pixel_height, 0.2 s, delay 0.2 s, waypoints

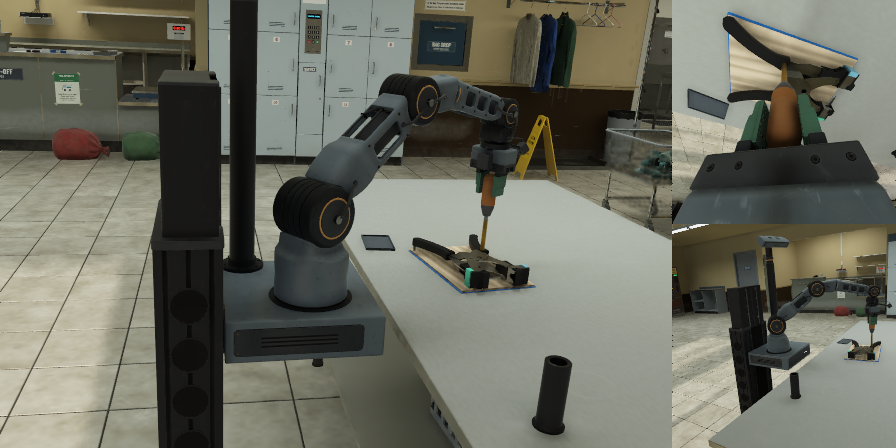R 395 372 1580, 0 100 1, 70 1 -71, 34. Base. Camera 567, 1 29 96, 100 -5 0

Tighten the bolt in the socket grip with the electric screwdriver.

R494181217499501500490 B500500500
